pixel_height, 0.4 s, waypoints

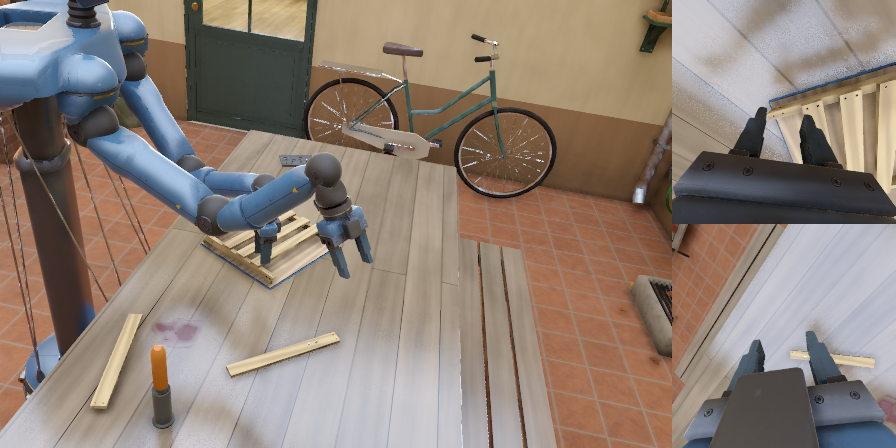R 124 707 954, 41 90 -16, -74 22 -64, 56. L -104 949 1289, 0 100 1, -40 0 92, 44. Base. Camera 1065, 6 54 84, 99 -12 0

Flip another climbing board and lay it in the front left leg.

R354264358 L261253116 B508508476
